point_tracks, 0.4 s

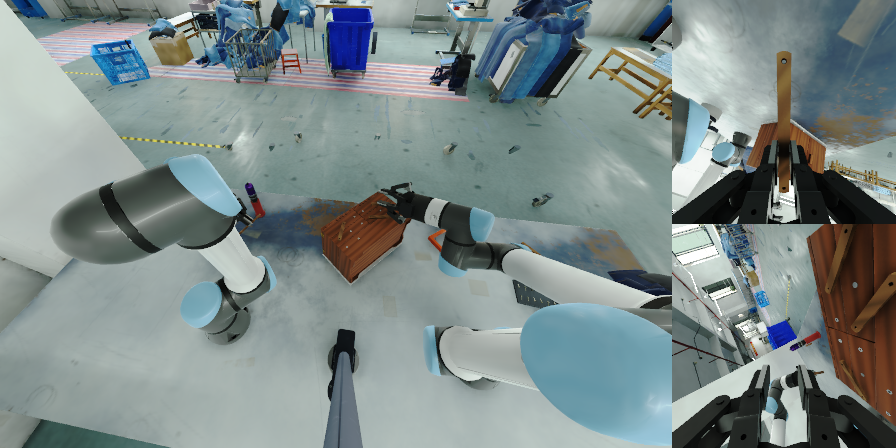R 160 -84 726, -71 -32 63, -4 91 41, 30. L -345 -18 859, 69 60 40, 7 -61 79, 11. Camera 856, 0 -60 -80
0: (419.6, 207.2, 0.651)
1: (385.5, 189.6, 0.716)
2: (383.5, 204.4, 0.737)
10: (217.0, 197.9, 0.811)
11: (246.7, 215.8, 0.871)
12: (243.6, 220.6, 0.847)

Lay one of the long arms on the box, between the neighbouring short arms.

0: (420.3, 209.3, 0.660)
1: (385.5, 188.3, 0.701)
2: (382.9, 201.8, 0.732)
10: (239.0, 189.7, 0.815)
11: (267.9, 208.4, 0.847)
12: (265.9, 210.4, 0.829)
